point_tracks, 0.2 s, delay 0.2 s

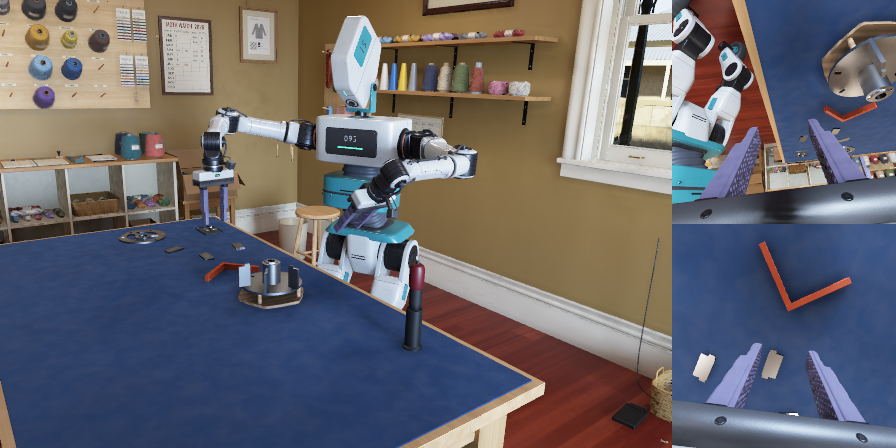R -406 -17 1808, -3 96 27, -71 17 -68, 58. L 35 5 1589, -45 53 72, -78 15 -60, 62. Base. Camera 622, 3 -97 -26
0: (212.6, 182.8, 1.776)
1: (223.6, 216.1, 1.835)
2: (203.5, 219.9, 1.782)
10: (367.2, 202.1, 1.503)
11: (336.0, 226.9, 1.564)
12: (357.6, 222.6, 1.614)
base: (0.000, 0.000, 0.000)

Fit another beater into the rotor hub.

0: (213.6, 183.1, 1.770)
1: (224.5, 216.6, 1.829)
2: (204.5, 220.4, 1.775)
10: (370.4, 202.1, 1.503)
11: (338.6, 226.9, 1.562)
12: (359.8, 222.8, 1.613)
base: (0.041, -0.005, -0.229)
